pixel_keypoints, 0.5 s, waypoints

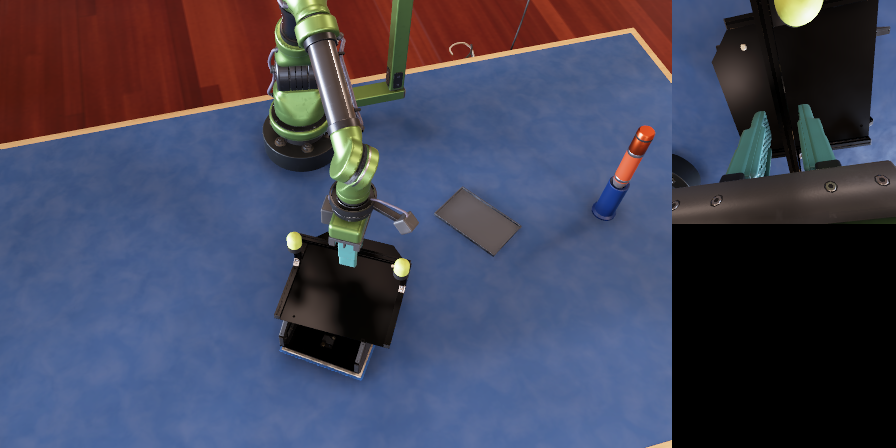R 25 42 1079, 0 57 82, -28 79 -55, 30. Camera 1086, 0 -57 -82

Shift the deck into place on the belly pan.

R516472500516530492512544508
